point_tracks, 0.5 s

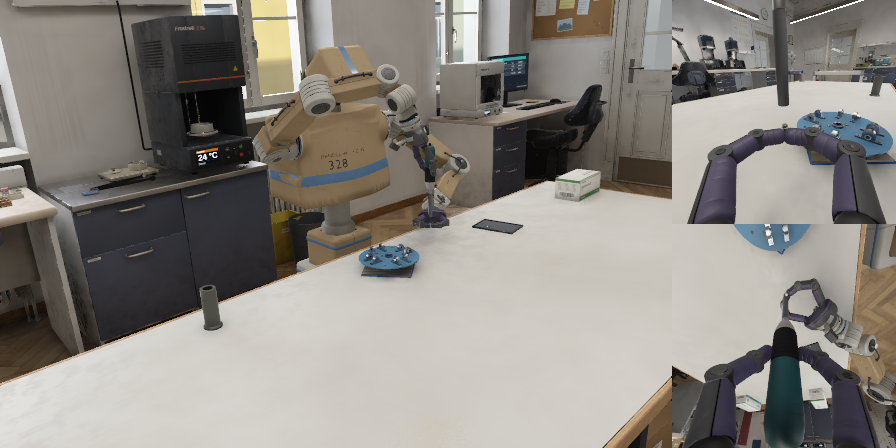R 282 -161 1647, 42 82 40, -33 -27 90, 24, tips 0 -19 145, 0 21 145. L 294 8 1701, -22 31 -92, -97 -1 22, 0, tips 0 7 129, 0 -6 130. Base. Camera 643, -7 -95 -31
0: (414.4, 134.3, 1.600)
1: (432.3, 170.8, 1.627)
2: (425.2, 168.2, 1.667)
3: (0.000, -0.019, 0.145)
4: (0.000, 0.021, 0.145)
10: (431.6, 214.1, 1.812)
11: (426.4, 225.6, 1.703)
12: (432.9, 225.6, 1.699)
13: (0.000, 0.007, 0.129)
14: (0.000, -0.006, 0.130)
base: (0.000, 0.000, 0.000)

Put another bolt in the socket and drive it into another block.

0: (414.4, 134.0, 1.599)
1: (431.0, 170.1, 1.634)
2: (426.4, 168.3, 1.660)
3: (0.000, 0.008, 0.132)
4: (0.000, -0.019, 0.123)
10: (431.4, 209.9, 1.807)
11: (426.2, 221.6, 1.698)
12: (432.7, 220.8, 1.693)
13: (0.000, 0.005, 0.128)
14: (0.000, -0.002, 0.127)
